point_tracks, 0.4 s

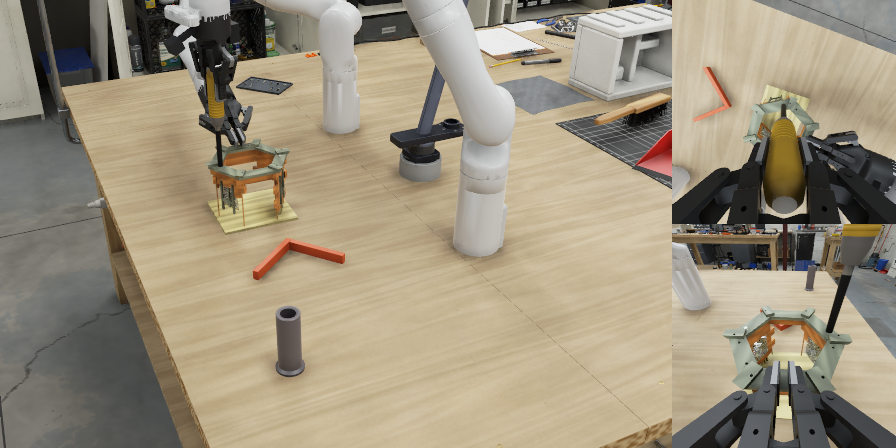R -219 -193 1650, 41 76 -50, -89 23 -39, 8. L -237 -269 1472, -2 85 52, -67 -40 63, 30. Camera 827, 0 -86 -51
0: (216.8, 97.6, 1.710)
1: (241.0, 133.7, 1.656)
2: (229.0, 136.0, 1.645)
10: (209.8, 24.7, 1.410)
11: (206.7, 82.0, 1.488)
12: (221.2, 89.2, 1.456)

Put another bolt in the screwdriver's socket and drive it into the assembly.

0: (217.2, 99.3, 1.713)
1: (241.5, 135.9, 1.660)
2: (229.0, 138.3, 1.648)
10: (209.9, 28.2, 1.414)
11: (211.3, 87.4, 1.483)
12: (217.1, 90.3, 1.470)
